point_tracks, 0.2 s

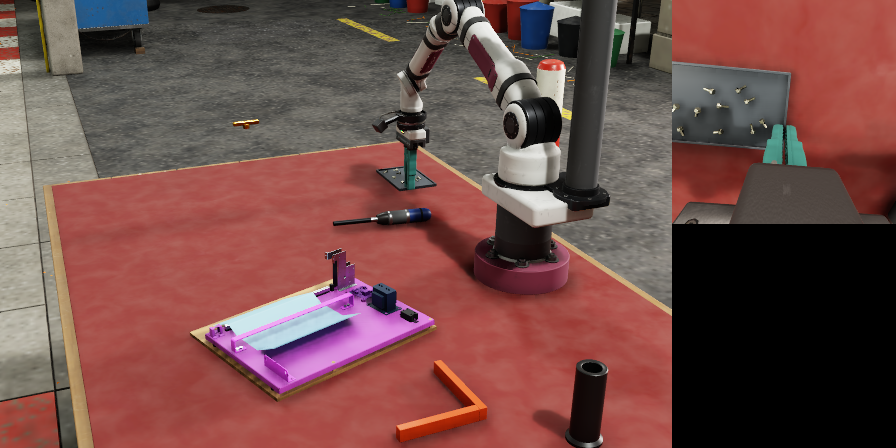R 173 -95 1988, 1 92 39, 32 37 -87, 3. Camera 1456, -2 -92 -38
0: (409.8, 133.1, 1.941)
1: (406.8, 180.8, 1.998)
2: (410.7, 184.0, 1.978)

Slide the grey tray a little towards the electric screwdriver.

0: (410.6, 134.3, 1.932)
1: (407.9, 182.6, 1.987)
2: (411.4, 185.3, 1.969)
